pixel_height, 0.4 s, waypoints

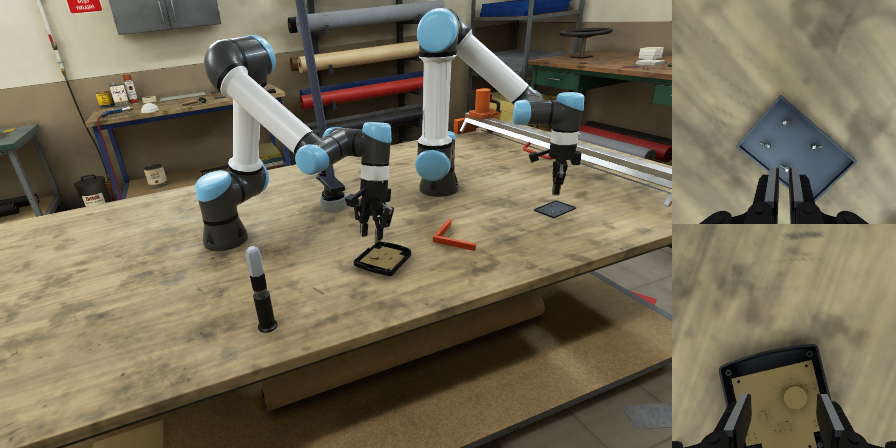R 47 574 1084, -13 97 -19, -66 6 75, 50. L 674 596 1329, -3 100 -4, 34 5 94, 8. Camera 684, -4 45 89, 100 9 0

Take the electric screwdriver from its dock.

R336227170503543489500 L556187087493551500501
